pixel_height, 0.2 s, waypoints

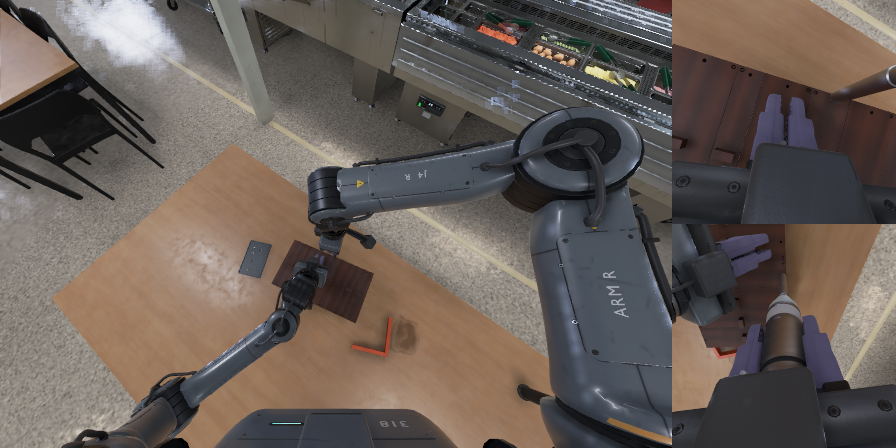R -2 610 186, 3 100 -1, 26 1 96, 34. L -59 756 173, 17 79 59, 96 0 -28, 8. Base. Head 0 68. Camera 940, 0 93 38, 100 0 0

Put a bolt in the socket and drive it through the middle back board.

R334243330500500500466 L318259184500500500501
